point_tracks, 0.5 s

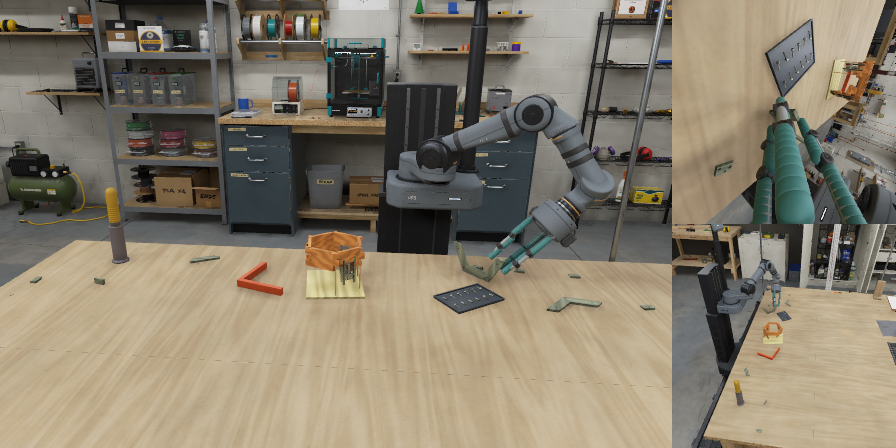R 435 103 1325, -72 66 21, -48 -25 -84, 44. Base. Camera 595, 0 -94 -33
0: (537.1, 232.1, 1.300)
1: (502.8, 264.3, 1.352)
2: (497.9, 259.7, 1.298)
base: (0.000, 0.000, 0.000)

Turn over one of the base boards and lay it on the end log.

0: (537.3, 233.4, 1.310)
1: (501.5, 264.4, 1.345)
2: (499.1, 260.2, 1.307)
